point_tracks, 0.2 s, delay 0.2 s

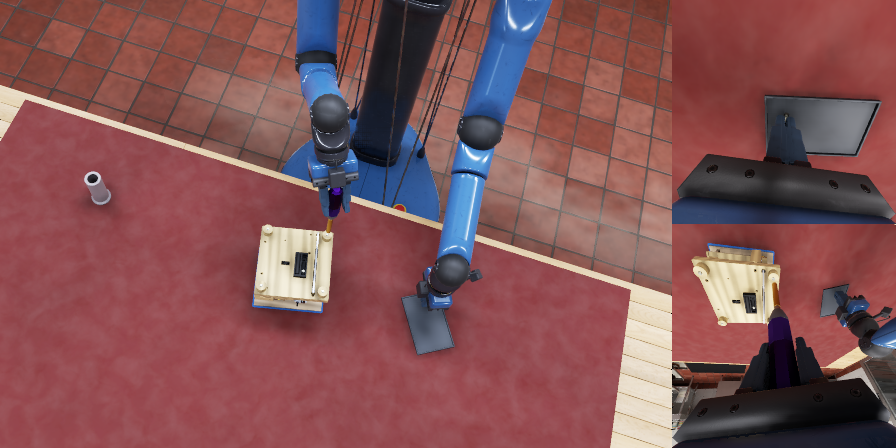R -1 -37 1492, 5 80 60, 97 -18 15, 34. L 226 190 1736, -12 40 91, 9 92 -39, 2. Base. Camera 1660, 9 -40 -91
0: (331.4, 157.6, 1.420)
1: (322.1, 207.9, 1.488)
2: (346.7, 203.5, 1.497)
10: (438.9, 284.3, 1.627)
11: (427.2, 304.1, 1.732)
12: (425.9, 295.7, 1.740)
base: (0.000, 0.000, 0.000)

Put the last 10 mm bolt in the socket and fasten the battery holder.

0: (331.4, 157.2, 1.420)
1: (324.4, 207.2, 1.489)
2: (344.3, 203.6, 1.495)
10: (442.0, 282.8, 1.612)
11: (428.0, 302.0, 1.718)
12: (426.0, 294.2, 1.725)
